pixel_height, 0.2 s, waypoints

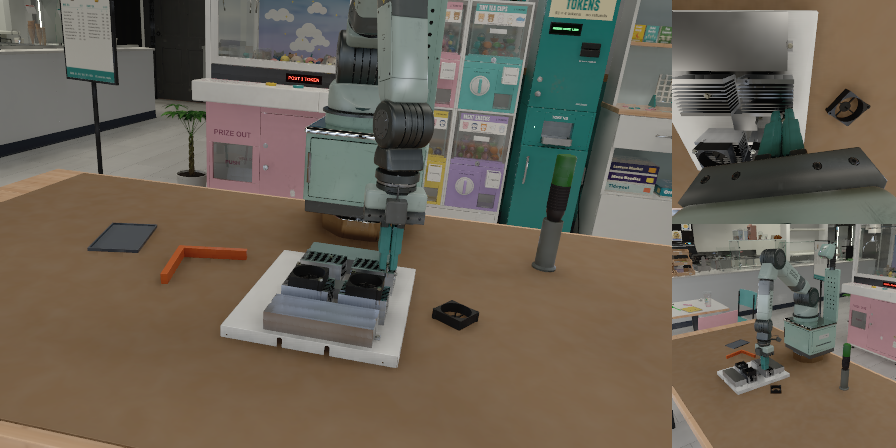R 110 346 828, 0 100 0, 100 0 -3, 6. Camera 428, 2 33 94, 100 -7 0

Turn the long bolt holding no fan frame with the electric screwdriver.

R387258082500500500494
